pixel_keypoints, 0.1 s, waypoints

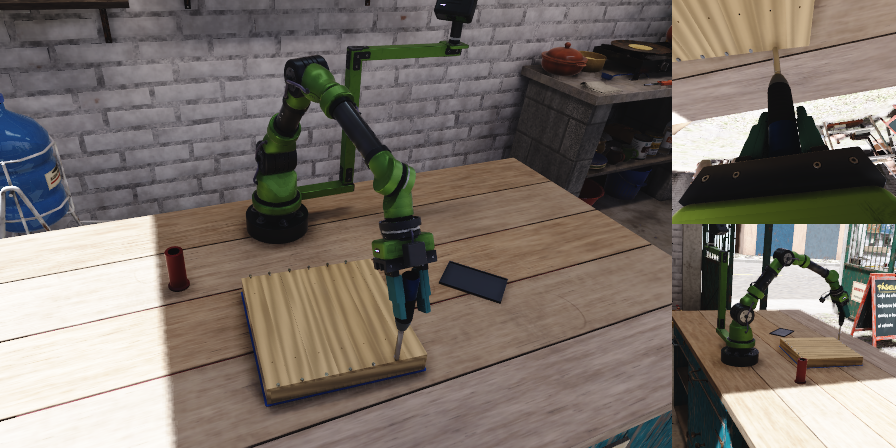R 128 141 820, 15 98 9, 92 -17 35, 36. Camera 751, 5 -84 -55

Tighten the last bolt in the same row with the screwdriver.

R564524506569629513579626498
